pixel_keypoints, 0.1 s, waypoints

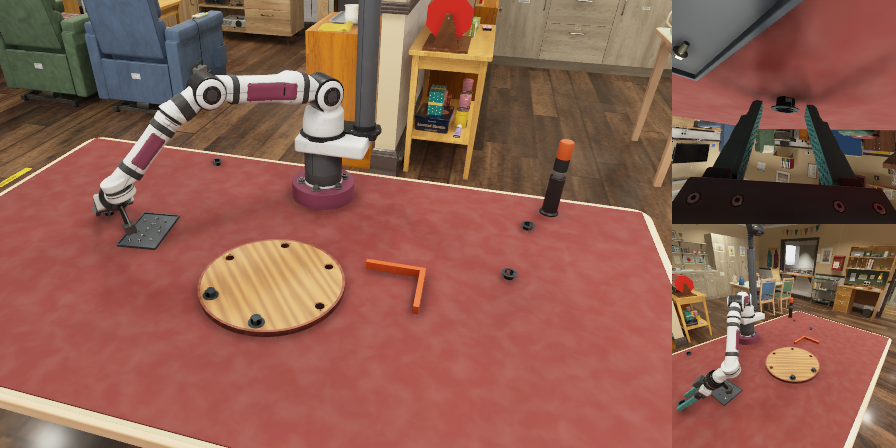R -578 -39 1351, -45 16 88, -82 30 -48, 48. Camera 724, 1 -84 -54

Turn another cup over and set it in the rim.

R278465502288473502261485502
